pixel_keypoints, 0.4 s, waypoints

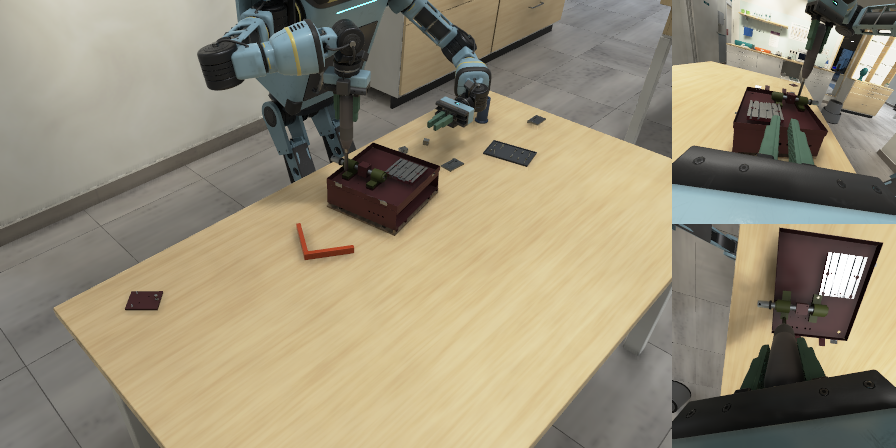R 28 -286 1530, 0 78 62, 96 17 -22, 36. L 291 -294 1727, -72 50 -49, -69 -45 56, 13. Base. Camera 1768, 0 -78 -62

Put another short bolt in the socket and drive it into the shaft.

R510271501506335498513337503 L621327500592348500601354500 B500500500
